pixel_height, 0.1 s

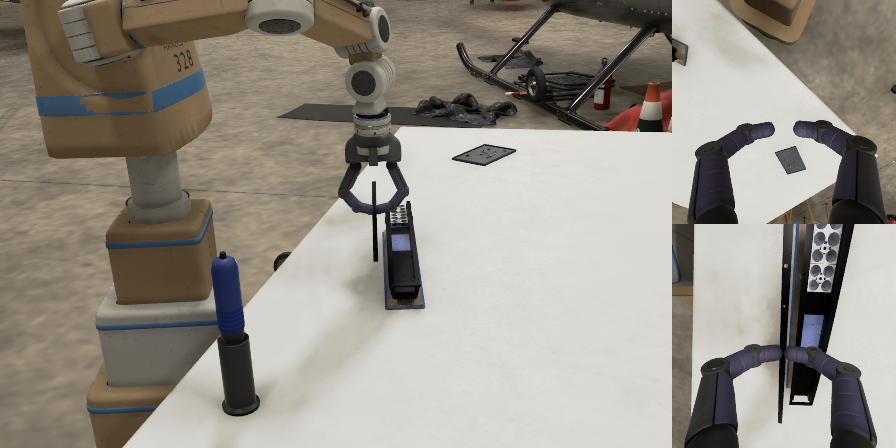R 41 459 1194, -1 100 6, 100 1 -4, 2, tips 0 -10 130, 0 8 130. L 42 296 1647, 0 100 0, -45 0 89, 19, tips 0 18 129, 0 -17 131. Base. Camera 558, -2 37 93, 100 6 0

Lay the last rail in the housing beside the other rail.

R375226076500500499499t500502499i500497499 L362070262500500500500t500500500i500500500
